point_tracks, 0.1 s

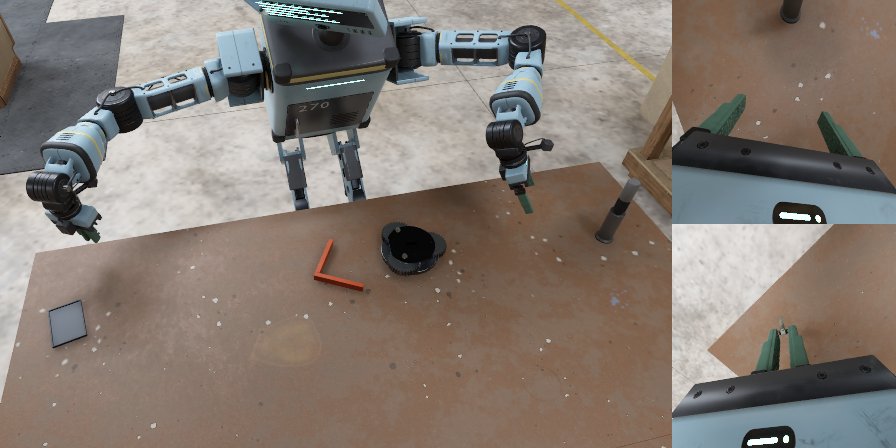R -631 32 1328, 5 55 83, 96 19 -19, 14. L 522 -78 1390, 49 70 52, -28 69 -66, 101. Base. Camera 1078, -1 -69 -73
0: (67.9, 208.8, 1.228)
1: (84.8, 234.3, 1.331)
2: (96.2, 236.8, 1.325)
10: (514.3, 160.4, 1.327)
11: (527.4, 209.4, 1.349)
12: (529.0, 179.9, 1.430)
base: (0.000, 0.000, 0.000)

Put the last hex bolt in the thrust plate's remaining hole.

0: (67.9, 209.0, 1.228)
1: (87.1, 235.0, 1.330)
2: (93.8, 236.5, 1.326)
10: (514.6, 160.4, 1.327)
11: (527.3, 209.5, 1.349)
12: (529.0, 180.1, 1.429)
base: (0.001, 0.034, -0.041)
